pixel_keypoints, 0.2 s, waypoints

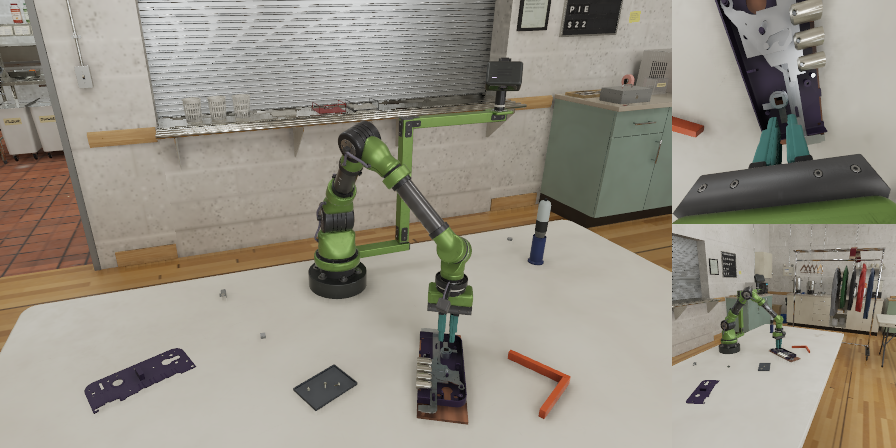R 255 254 1094, 2 91 40, -98 -7 20, 13. Camera 725, -2 -91 -40

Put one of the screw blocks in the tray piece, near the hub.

R613594499616663499602660499
